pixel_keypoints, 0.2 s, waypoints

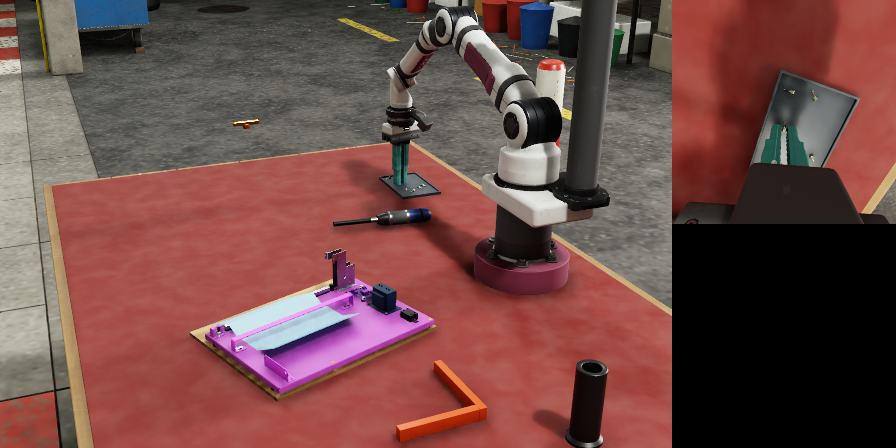R 152 -106 2007, 2 92 39, 84 -22 49, 6. Camera 1456, -2 -92 -38

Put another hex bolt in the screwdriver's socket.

R563360501559434501566432500
